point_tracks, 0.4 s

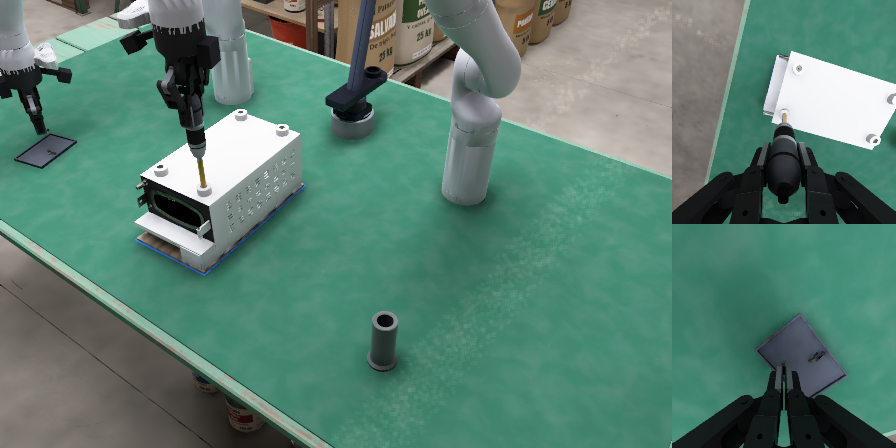R -660 -224 1432, -1 76 65, 46 58 -67, 2. L -228 -183 1017, -1 76 65, 28 -62 73, 29. Camera 826, 1 -76 -65
0: (20.9, 73.2, 1.354)
1: (37.0, 120.0, 1.439)
2: (38.4, 124.6, 1.425)
10: (179.1, 34.4, 0.939)
11: (197.1, 99.3, 1.035)
12: (183.0, 114.6, 0.998)

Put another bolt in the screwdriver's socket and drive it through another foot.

0: (17.9, 60.7, 1.336)
1: (38.7, 110.7, 1.416)
2: (39.0, 114.4, 1.401)
10: (178.3, 26.1, 0.932)
11: (192.6, 96.5, 1.017)
12: (186.8, 102.6, 1.003)
